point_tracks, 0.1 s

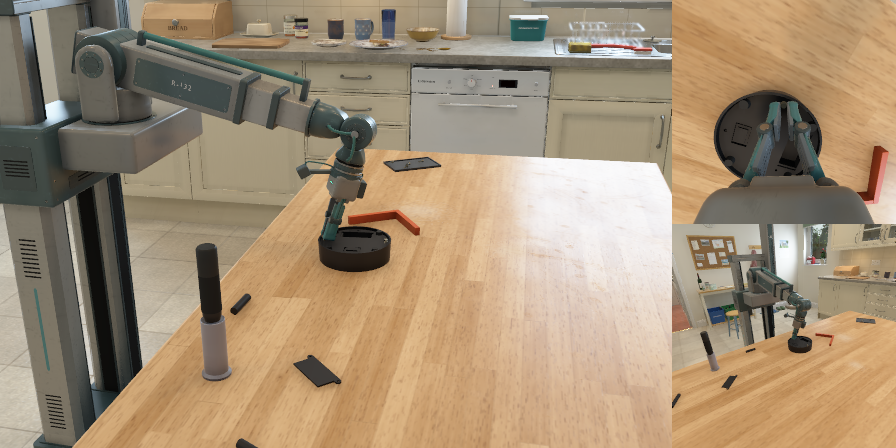R -15 17 1692, -27 92 30, -24 -36 90, 8. Base. Camera 674, -2 -93 -36
0: (343.5, 179.0, 1.657)
1: (329.7, 233.2, 1.679)
2: (326.7, 228.3, 1.705)
base: (0.000, 0.000, 0.000)

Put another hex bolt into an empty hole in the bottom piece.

0: (343.6, 179.3, 1.658)
1: (330.6, 234.8, 1.674)
2: (326.0, 227.3, 1.713)
